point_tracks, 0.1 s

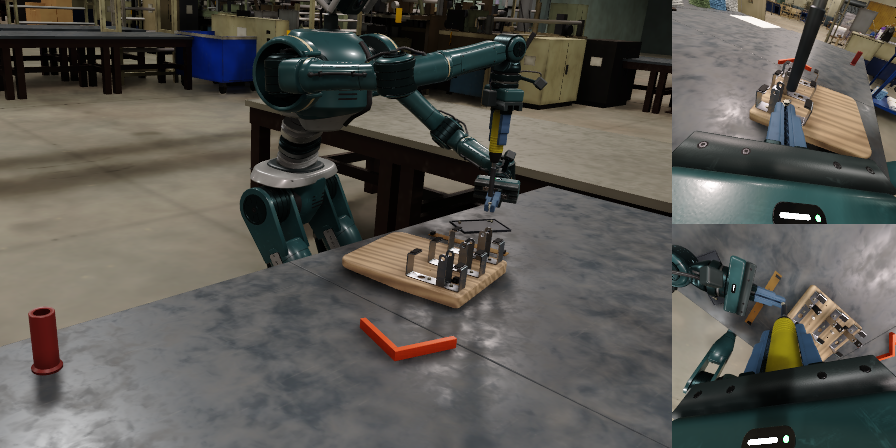R 385 -204 1537, -4 95 32, 23 32 -92, 33. L 383 -44 1603, -37 49 -79, -93 -17 33, 3. Base. Camera 1353, 5 -94 -33
0: (503.0, 86.3, 1.498)
1: (491.7, 135.2, 1.561)
2: (502.0, 139.6, 1.512)
10: (497.2, 183.9, 1.698)
11: (484.4, 204.6, 1.607)
12: (493.6, 206.1, 1.600)
base: (0.000, 0.000, 0.000)

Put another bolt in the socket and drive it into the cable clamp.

0: (503.6, 86.8, 1.498)
1: (495.1, 136.9, 1.547)
2: (499.0, 138.7, 1.528)
10: (496.9, 183.8, 1.698)
11: (484.8, 204.6, 1.607)
12: (492.9, 205.9, 1.600)
